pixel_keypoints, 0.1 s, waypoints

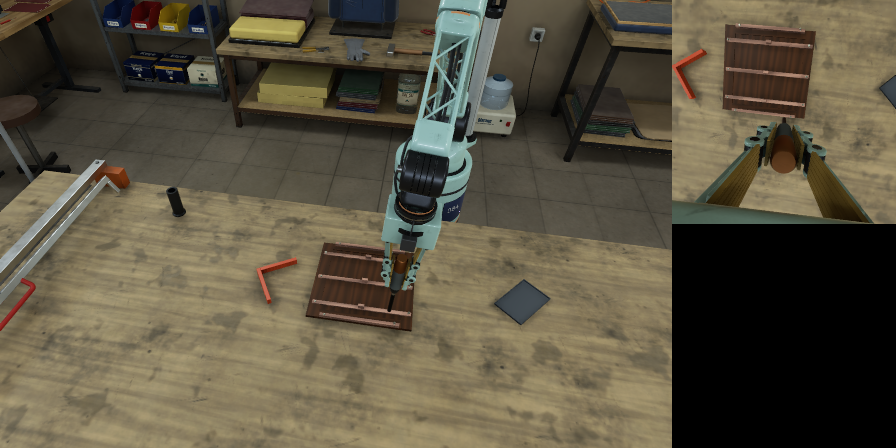R 155 137 1132, -6 70 71, 98 18 -10, 30. Base. Camera 1120, 0 -71 -70

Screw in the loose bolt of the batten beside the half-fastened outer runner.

R568547519559592516567594518 B500500500
